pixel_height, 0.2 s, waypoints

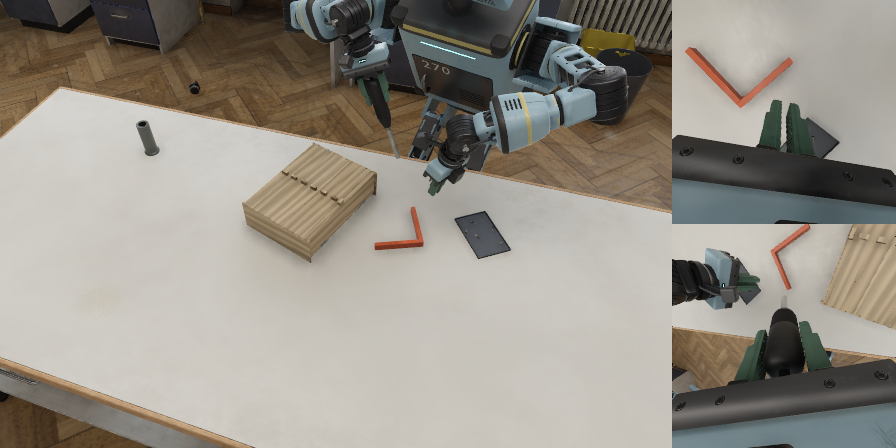R 88 759 1072, 33 92 -23, -92 36 13, 36. L 240 971 967, -17 98 13, 74 4 67, 8. Base. Camera 1107, -1 75 66, 100 2 0

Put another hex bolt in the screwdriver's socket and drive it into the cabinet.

R379097350498498499464 L451198121494504493501 B500500500
